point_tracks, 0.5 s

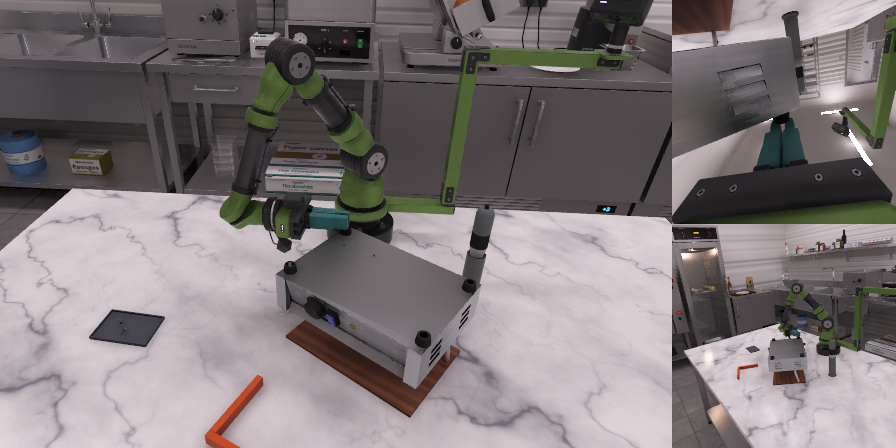R 13 -8 914, 98 9 -19, 20 -52 83, 6. Camera 666, 2 -85 -53
0: (282.6, 214.1, 0.936)
1: (340.1, 222.6, 0.903)
2: (342.7, 215.7, 0.924)

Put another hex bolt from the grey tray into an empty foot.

0: (282.7, 214.6, 0.936)
1: (339.5, 225.3, 0.896)
2: (343.6, 214.4, 0.930)
